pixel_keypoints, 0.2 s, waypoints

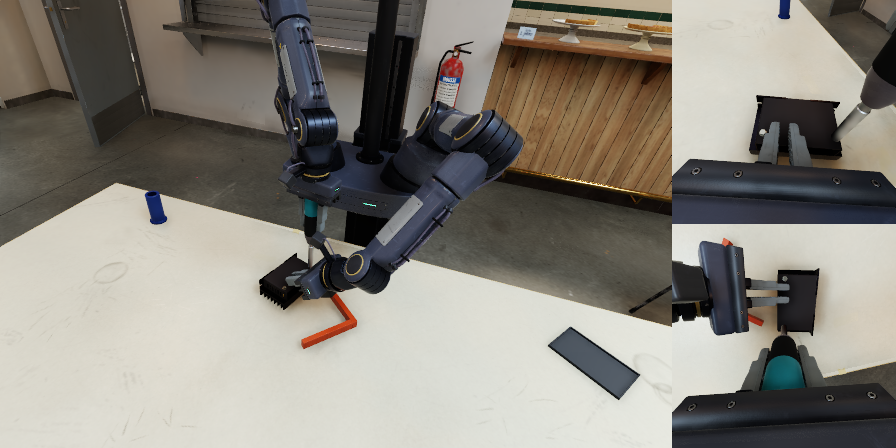R -54 -2 837, -7 83 56, -87 -33 38, 33. L -97 127 853, -70 16 70, 59 -43 68, 11. Base. Camera 1420, 6 -82 -57

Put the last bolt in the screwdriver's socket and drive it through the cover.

R478429503479501510472497495 L493576502462577502453587502 B500500500
